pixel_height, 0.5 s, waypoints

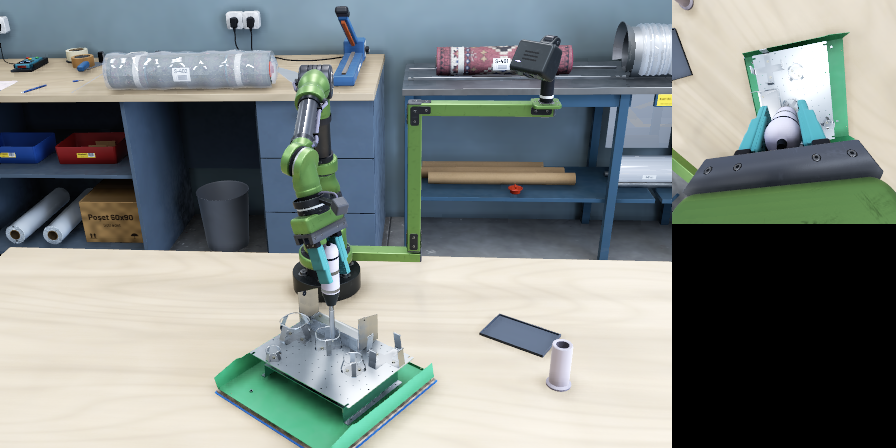R -30 659 1190, 25 94 -22, -66 0 -75, 38. Camera 907, -2 42 91, 100 4 0

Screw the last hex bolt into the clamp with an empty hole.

R333275241500500500490
